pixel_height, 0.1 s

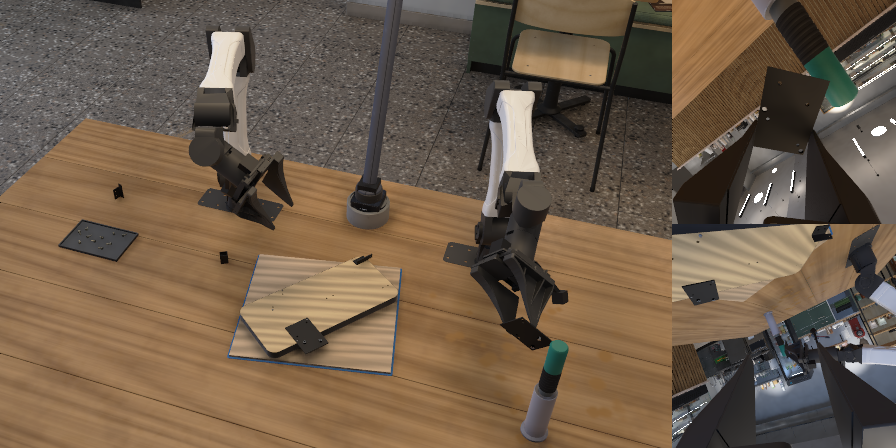R -100 955 1167, 80 48 -36, 51 -23 83, 63. L 319 938 866, -32 23 -92, 54 -75 -38, 51. Camera 1150, 1 64 77, 100 -1 0

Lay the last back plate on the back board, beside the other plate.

R289207211478481500500 L495315223494513513490
